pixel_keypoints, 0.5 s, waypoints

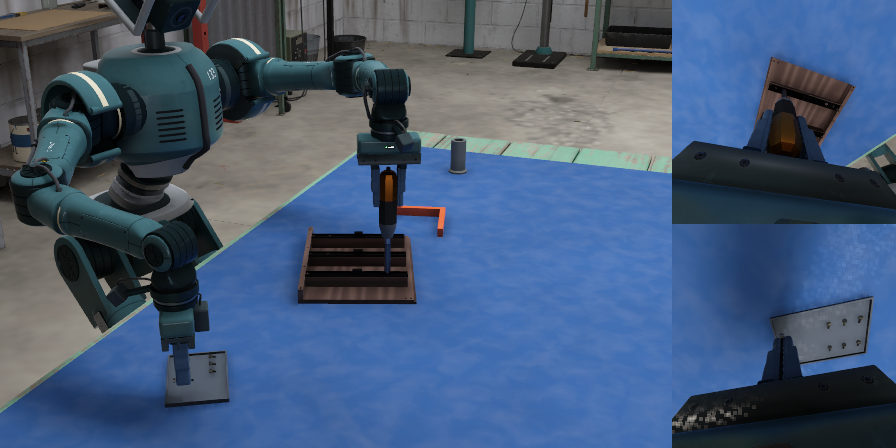R -228 225 1352, 2 93 38, -16 -37 92, 2. L 95 -45 1653, 1 93 37, -100 3 -4, 32. Base. Camera 747, -1 -93 -37

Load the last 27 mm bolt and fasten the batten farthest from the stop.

R340616500347728502347718499 L551371501546466502556465501 B500500500
